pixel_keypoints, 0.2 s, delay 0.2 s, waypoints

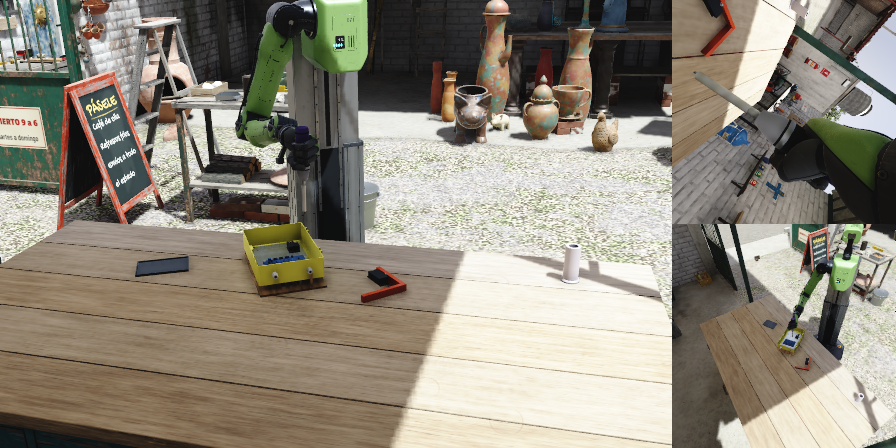R -106 -156 1713, -31 40 -86, 95 14 -28, 0, tips 37 65 102, 19 34 73, 6 33 72, -9 30 66. Base. Camera 1590, -3 -93 -37

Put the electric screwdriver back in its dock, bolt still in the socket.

R472363494452383493459385493t497506496i503511482m500512485r499513487 B500500499
